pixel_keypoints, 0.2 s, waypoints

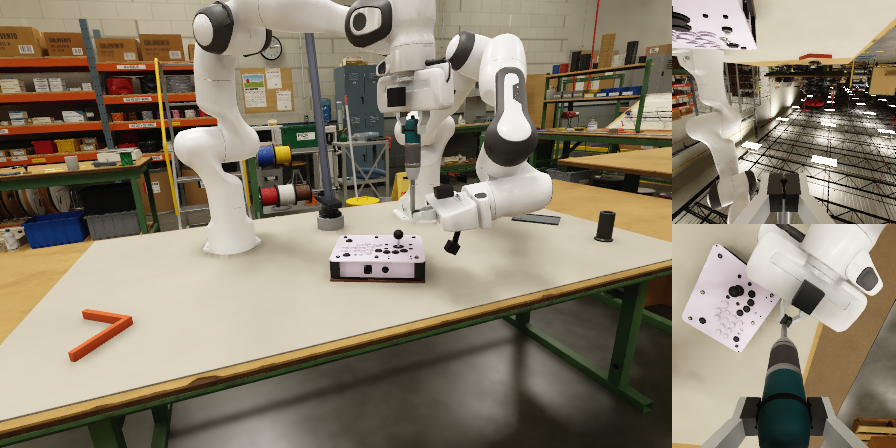R 161 -201 783, 6 96 29, 47 23 -85, 34. L 183 -21 837, -98 19 9, -3 29 -96, 2. Camera 1172, -5 -96 -29

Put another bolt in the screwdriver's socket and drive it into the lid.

R575264500572356482578356519 L634469500582488491578482508
